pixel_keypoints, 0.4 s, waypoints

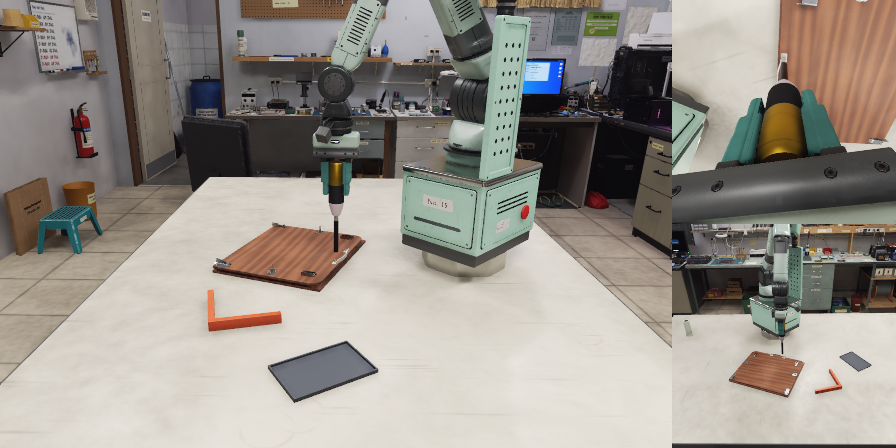R 1 -77 1121, 0 95 32, -99 -4 11, 34. Camera 487, 1 -94 -33

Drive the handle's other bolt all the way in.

R499373500503455501494454498
